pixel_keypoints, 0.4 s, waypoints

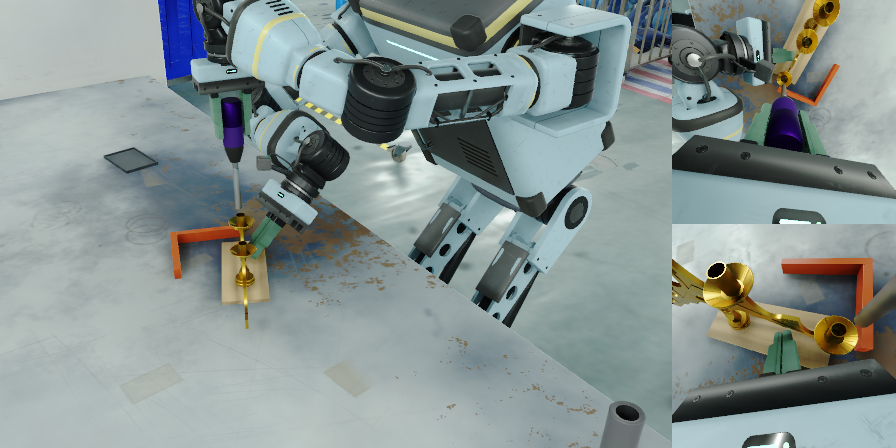R -146 46 1288, -60 80 -3, -57 -39 72, 0. L -176 -162 1245, 1 88 47, -92 19 -34, 36. Base. Camera 1442, 1 -88 -48

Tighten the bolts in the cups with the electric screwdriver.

R456462503421549503414539506 L390253499390358504401356495 B500500500
